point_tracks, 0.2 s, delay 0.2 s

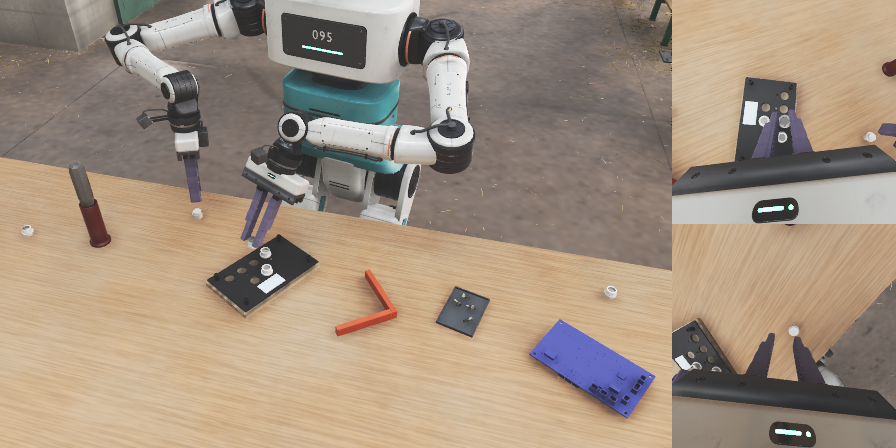R -332 -76 1350, -1 82 57, -21 -56 80, 35. L -178 29 1216, -39 86 34, -83 -49 28, 19. Base. Camera 893, 1 -77 -64
0: (187.6, 145.2, 1.282)
1: (194.7, 196.9, 1.328)
2: (194.3, 185.0, 1.372)
10: (271.1, 187.3, 1.176)
11: (244.2, 232.3, 1.222)
12: (258.6, 241.3, 1.211)
base: (0.000, 0.000, 0.000)

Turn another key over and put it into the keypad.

0: (190.6, 155.7, 1.306)
1: (193.4, 204.9, 1.359)
2: (192.0, 191.5, 1.400)
10: (264.5, 197.0, 1.202)
11: (247.4, 246.0, 1.243)
12: (254.0, 250.0, 1.234)
